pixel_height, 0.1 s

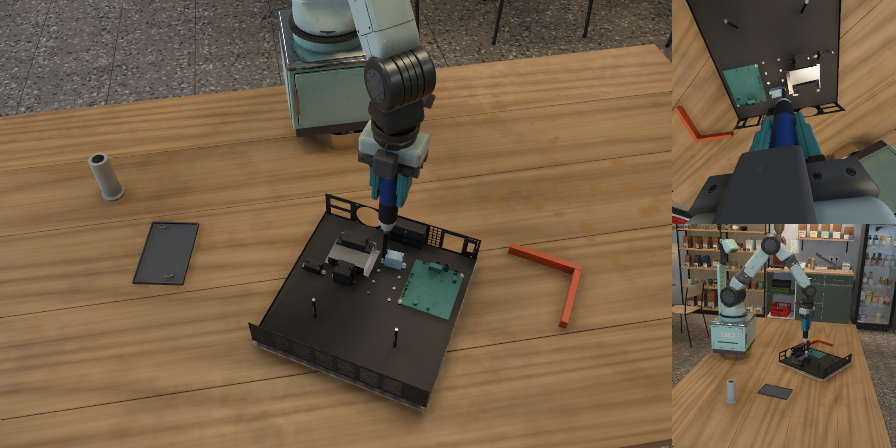R 71 685 641, -1 100 1, -92 -1 40, 32. Camera 892, -2 76 64, 100 2 0

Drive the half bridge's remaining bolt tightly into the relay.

R389190208500500499469
